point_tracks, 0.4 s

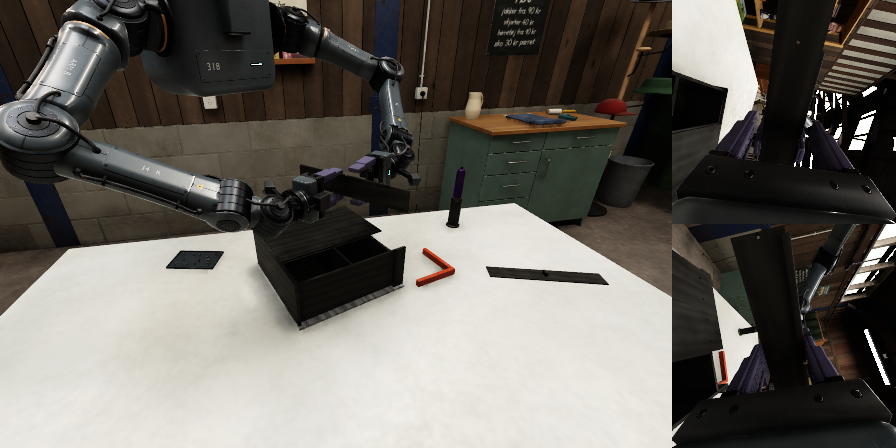R 0 -94 779, 60 -38 70, -2 -89 -46, 53. L 49 -90 768, -60 44 -67, -6 -86 -50, 72. Base. Camera 581, -2 -89 -46
0: (300.9, 200.5, 0.695)
1: (335.2, 197.8, 0.796)
2: (334.4, 168.9, 0.762)
10: (381.7, 168.2, 0.848)
11: (355.1, 166.0, 0.745)
12: (356.4, 202.2, 0.791)
base: (0.000, 0.000, 0.000)

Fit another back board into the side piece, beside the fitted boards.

0: (300.9, 200.5, 0.695)
1: (335.2, 195.6, 0.793)
2: (334.5, 171.1, 0.765)
10: (381.4, 168.4, 0.846)
11: (354.9, 166.2, 0.743)
12: (355.9, 202.5, 0.790)
